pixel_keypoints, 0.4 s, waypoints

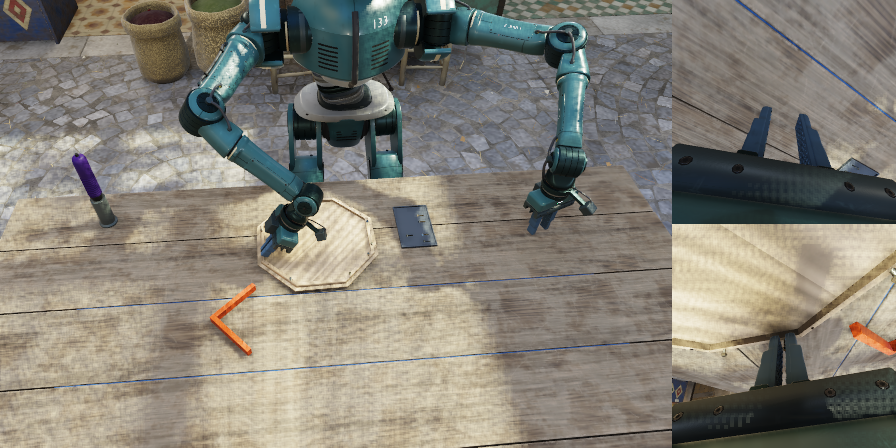R -177 66 1320, -54 58 60, 11 76 -64, 6. L 496 5 1273, 0 67 75, -90 32 -29, 30. Base. Camera 1064, 0 -67 -75

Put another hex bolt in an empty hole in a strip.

R453496502430533500430542504 L716450500 B500500500
